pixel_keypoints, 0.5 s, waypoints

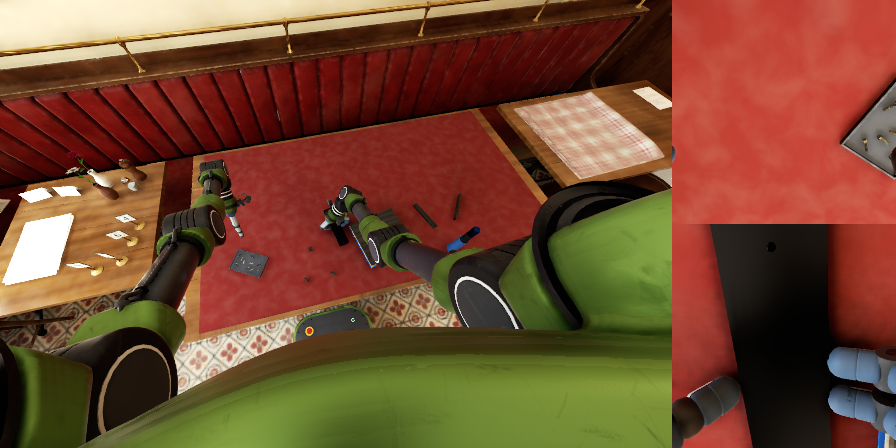R -2 12 1084, 2 43 90, 92 -37 15, 46, tips 0 -32 129, 12 31 131, -12 31 131. L -406 -23 952, 0 45 89, 23 87 -44, 126, tips 0 75 145, 12 -74 147, -12 -74 147. Base. Camera 1737, 0 -44 -90

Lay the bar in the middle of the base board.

R498486503494505505503500501t500523488i500482492m500482492 L392468501405513501403469501 B500500500
